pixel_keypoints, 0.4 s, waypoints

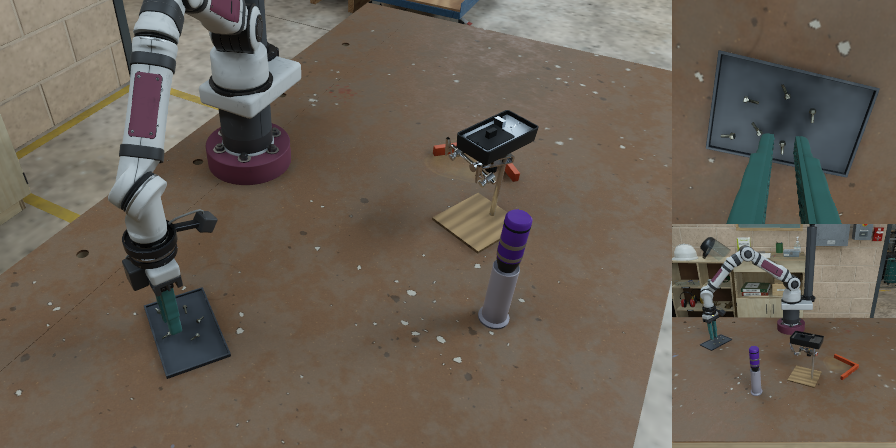R -245 143 948, 0 75 66, 54 55 -63, 17. Camera 767, 1 -75 -66

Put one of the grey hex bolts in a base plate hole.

R322561506332633505341657505
